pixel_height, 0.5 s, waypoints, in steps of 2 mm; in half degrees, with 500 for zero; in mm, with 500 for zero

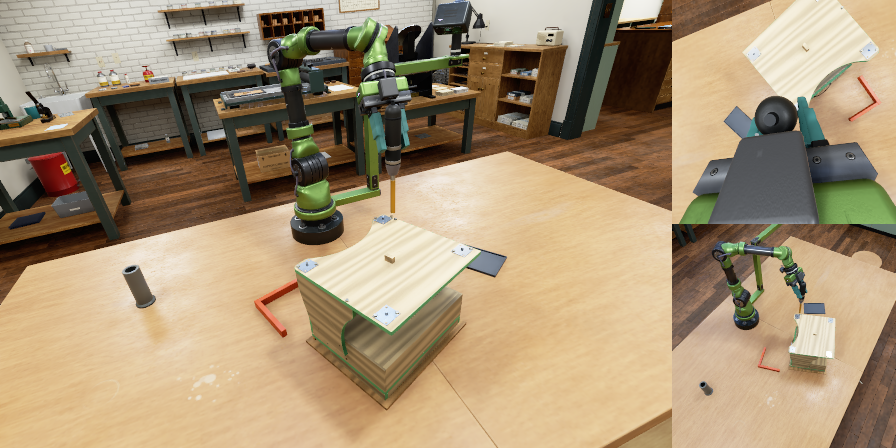R 94 222 683, 13 85 -52, -98 1 -22, 36. Camera 1350, -4 50 86, 100 9 0

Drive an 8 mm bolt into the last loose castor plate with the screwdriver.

R395139567501500501490
